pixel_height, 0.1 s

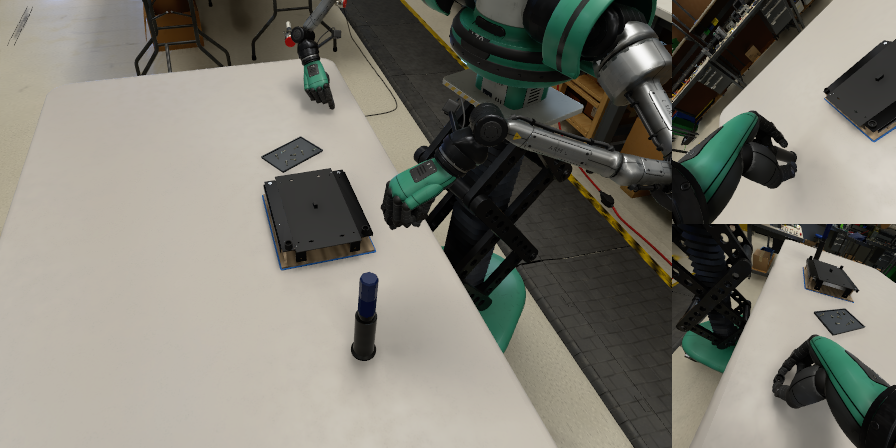R -9 802 1420, 36 93 1, 3 0 -100, 5, tips 15 32 124, 16 59 126, 6 44 64, -10 42 58, -21 41 52. L 125 592 639, 0 100 -1, 98 0 17, 14, tips 15 -26 124, 15 -68 125, 6 -44 74, -10 -40 66, -21 -39 60. Base. Camera 819, 0 68 73, 100 -1 0

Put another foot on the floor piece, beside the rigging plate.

R330100031500500500495t501508498i501493498m500500500r500500500l500500500 L404221227t500499500i500500500m500500500r500500500l500500500 B500500500
